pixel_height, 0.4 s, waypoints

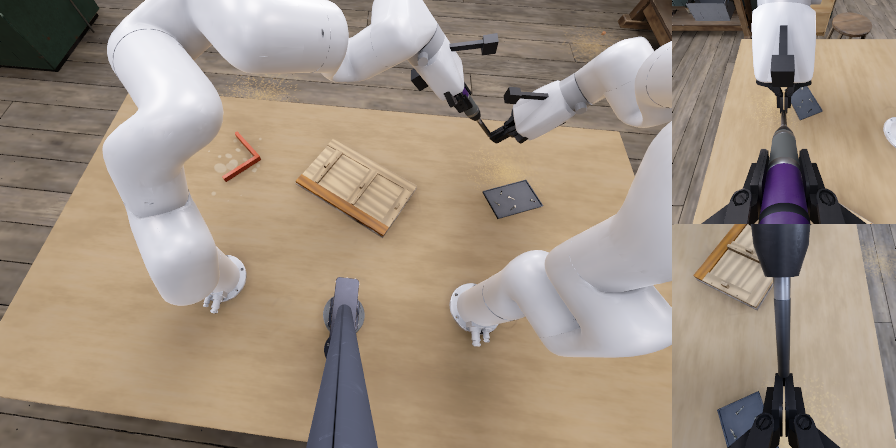R 423 598 525, -52 85 6, 12 0 99, 2. L 282 493 540, 70 71 -8, -11 0 -99, 29. Camera 785, 0 91 41, 100 0 0

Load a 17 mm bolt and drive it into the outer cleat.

R500133188500500501498 L461098288500500500471
